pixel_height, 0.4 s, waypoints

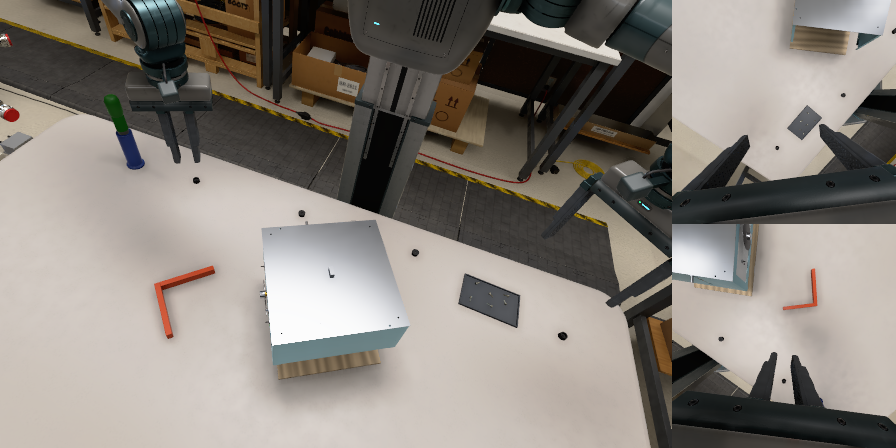R -232 528 572, 0 100 1, -98 0 -20, 26. L 465 458 330, 0 100 0, -44 1 90, 128. Base. Camera 805, 10 77 63, 99 -13 0

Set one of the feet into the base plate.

R186154278500501501500 L582263345501500501495 B500500500
